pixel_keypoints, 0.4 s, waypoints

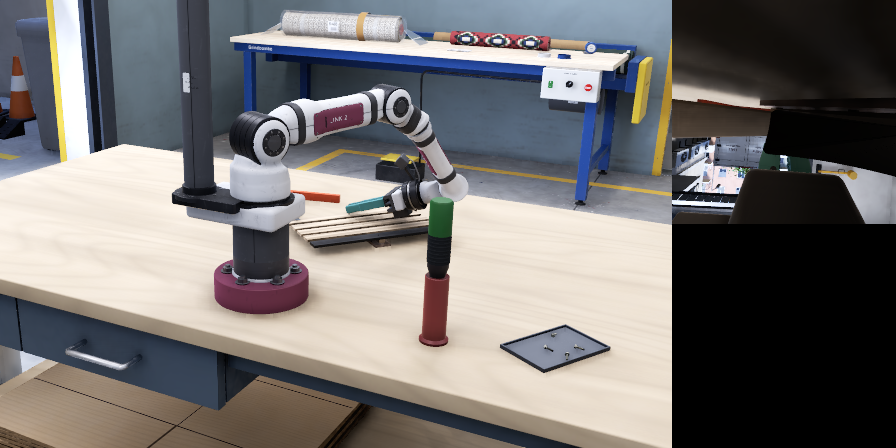R 38 -37 1868, -87 17 46, -40 30 -87, 6. Camera 600, 2 -95 -32

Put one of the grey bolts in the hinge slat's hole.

R563462501517475499514479502
